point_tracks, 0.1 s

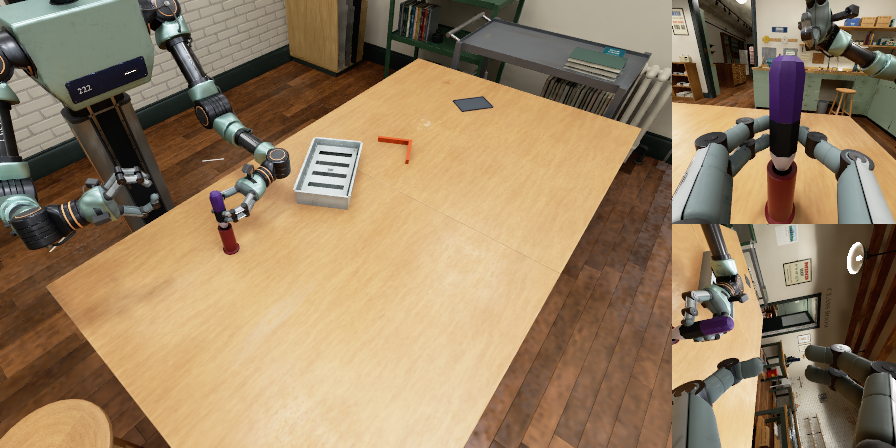R -403 -81 860, 87 -38 30, 2 -59 -81, 40, tips 0 -29 129, 12 28 131, -12 28 131. L -307 -32 1047, -57 64 -51, -82 -41 41, 24, tips 0 21 145, 12 -21 146, -12 -20 146. Base. Camera 877, -1 -69 -72
0: (96.4, 206.2, 0.824)
1: (158.3, 195.1, 0.884)
2: (148.6, 177.1, 0.836)
3: (0.000, -0.029, 0.129)
4: (0.012, 0.028, 0.131)
5: (-0.012, 0.028, 0.131)
10: (251.8, 185.0, 1.108)
11: (215.9, 208.1, 1.056)
12: (227.2, 214.5, 1.038)
13: (0.000, 0.021, 0.145)
14: (0.012, -0.021, 0.146)
15: (-0.012, -0.020, 0.146)
base: (0.000, 0.000, 0.000)

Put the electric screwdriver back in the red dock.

0: (96.3, 206.1, 0.824)
1: (158.2, 195.1, 0.884)
2: (148.5, 177.0, 0.835)
4: (0.012, 0.028, 0.130)
10: (251.8, 185.7, 1.109)
11: (217.8, 209.8, 1.054)
12: (225.3, 214.0, 1.042)
13: (0.000, -0.002, 0.135)
14: (0.012, -0.003, 0.140)
15: (-0.012, 0.000, 0.139)
